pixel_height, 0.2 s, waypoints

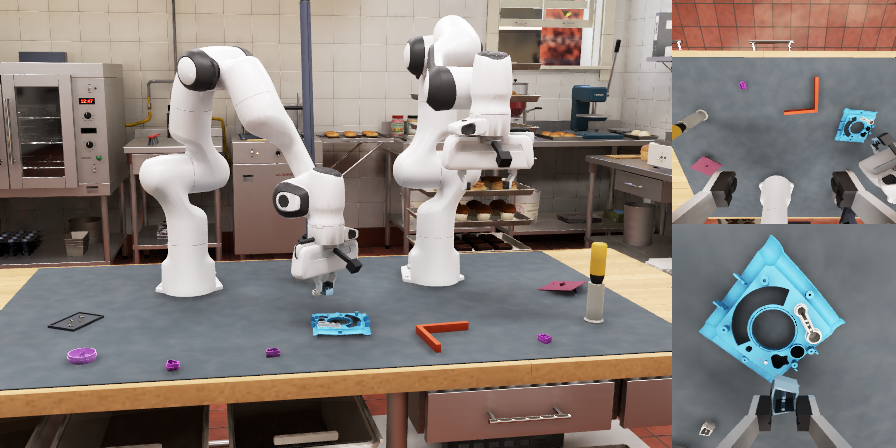R -25 511 1736, -2 100 -1, -68 -2 -73, 19. L 336 243 1621, 0 100 0, -99 0 -15, 80. Camera 612, 0 20 98, 100 0 0

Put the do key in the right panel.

R340291080500490499481 L486183369
